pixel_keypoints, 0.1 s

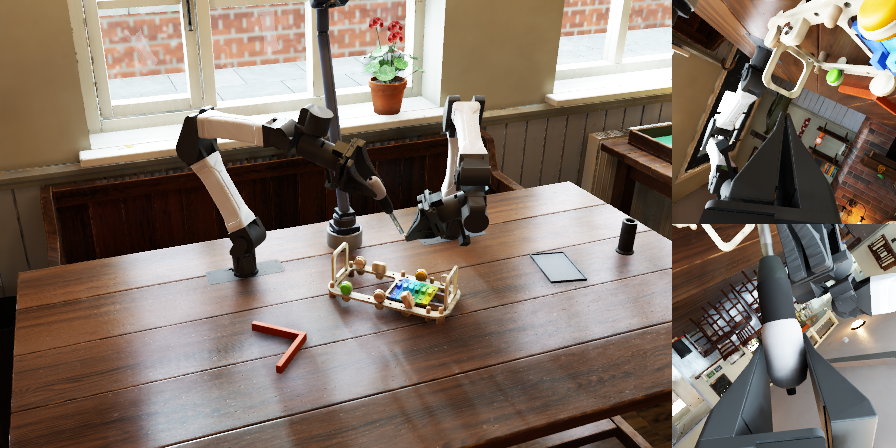R 91 -81 1685, 90 41 -16, 44 -74 51, 34. L 181 33 1787, -90 34 26, 3 65 -76, 2. Camera 952, -1 -90 -44

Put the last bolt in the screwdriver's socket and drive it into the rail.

R492415500534456501542435498 L618492498572520500571515497
